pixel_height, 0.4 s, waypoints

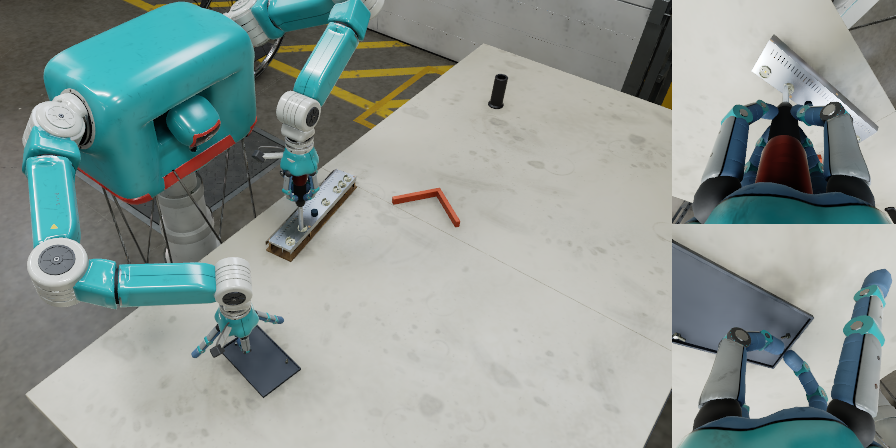R -196 1068 754, -7 99 13, -45 -14 88, 5, tips 0 -9 111, 92 0 112, 0 9 111, -92 0 112. L -77 934 1055, -2 100 -4, -78 1 63, 22, tips 0 19 121, 18 0 122, 0 -17 121, -18 0 121. Base. Camera 1091, 0 70 71, 100 0 0

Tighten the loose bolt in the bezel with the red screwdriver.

R238338023500500500501t500500499i504500496m500501499r496500496 L299193152500500500485t499478486i469502478m496530479r532502478 B500500500
